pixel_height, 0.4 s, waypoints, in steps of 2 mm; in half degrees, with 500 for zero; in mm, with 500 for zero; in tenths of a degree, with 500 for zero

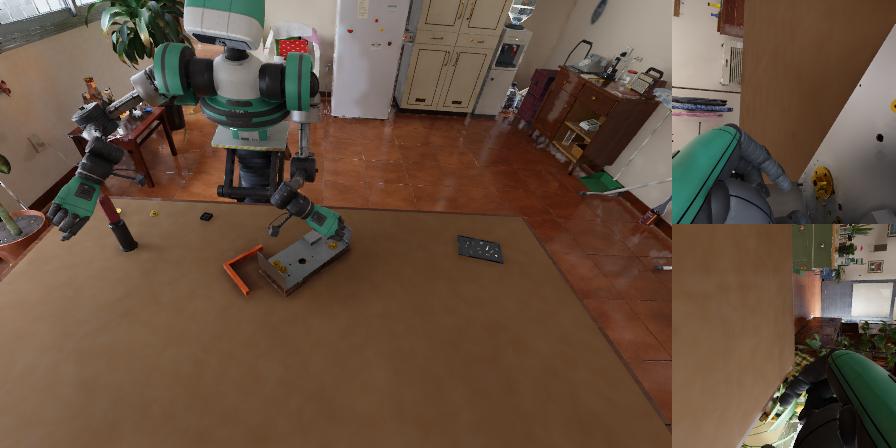R -643 583 562, -66 71 -26, 37 0 -93, 23, tips 15 21 124, 15 74 125, 7 44 74, -10 40 66, -21 39 59. L 46 688 695, 43 78 45, -76 4 65, 10, tips 15 -30 124, 15 -64 125, 7 -44 74, -10 -40 66, -21 -39 60. Base. Camera 1515, 5 68 74, 100 -7 0

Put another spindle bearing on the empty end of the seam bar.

R067229466500500500499t500500500i499499500m500500500r500500500l500500501 L334232421503503495501t500501500i501500500m500500500l500500499 B500500500
